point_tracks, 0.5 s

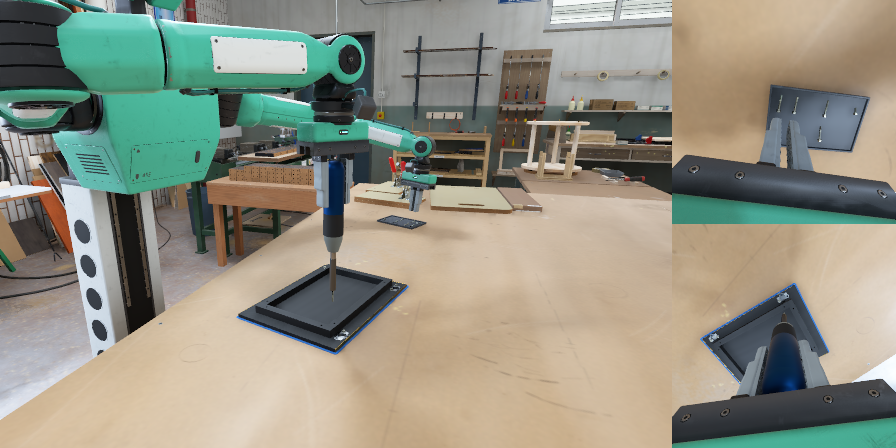R -4 -43 658, 0 96 28, -78 17 -60, 34. L 269 -55 1376, -10 96 25, -71 -24 66, 8. Base. Camera 391, 0 -96 -28
0: (332.8, 121.6, 0.625)
1: (345.2, 194.7, 0.674)
2: (319.3, 199.0, 0.642)
10: (418.6, 172.2, 1.347)
11: (409.9, 206.0, 1.385)
12: (416.6, 207.8, 1.367)
base: (0.000, 0.000, 0.000)

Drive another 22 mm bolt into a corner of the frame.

0: (334.2, 131.4, 0.621)
1: (338.9, 205.7, 0.660)
2: (329.2, 207.5, 0.648)
10: (420.1, 177.2, 1.370)
11: (414.7, 210.4, 1.413)
12: (421.8, 211.8, 1.394)
